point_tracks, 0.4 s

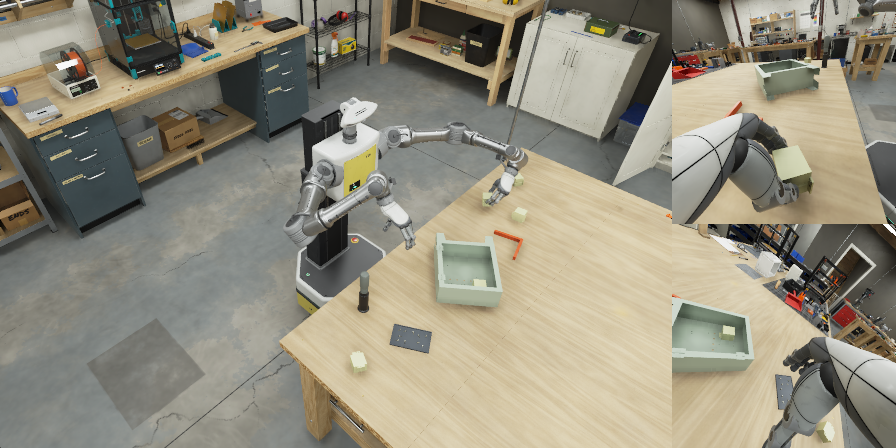R 237 43 1786, 1 74 68, 71 47 -52, 104, tips 9 -10 133, 25 112 135, 7 113 135, -11 113 131. L 753 -127 2338, -46 60 65, 16 -67 73, 41, tips 14 -23 134, 26 -80 136, 7 -79 135, -12 -46 60. Base. Camera 1554, -1 -74 -68
0: (400.7, 210.4, 1.705)
1: (385.4, 226.6, 1.818)
2: (411.1, 242.6, 1.753)
3: (0.009, -0.010, 0.133)
4: (0.025, 0.112, 0.135)
5: (0.007, 0.113, 0.135)
6: (-0.011, 0.113, 0.131)
10: (505.0, 181.0, 2.260)
11: (487.6, 193.3, 2.360)
12: (488.6, 201.0, 2.316)
13: (0.014, -0.023, 0.134)
14: (0.026, -0.080, 0.136)
15: (0.007, -0.079, 0.135)
16: (-0.012, -0.046, 0.060)
base: (0.000, 0.000, 0.000)

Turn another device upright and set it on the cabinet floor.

0: (400.6, 210.5, 1.704)
1: (385.4, 226.7, 1.818)
2: (411.0, 242.7, 1.753)
10: (493.4, 182.6, 2.222)
11: (486.3, 198.6, 2.322)
12: (483.9, 204.0, 2.292)
13: (0.018, -0.063, 0.119)
14: (0.023, -0.056, 0.129)
15: (0.006, -0.058, 0.128)
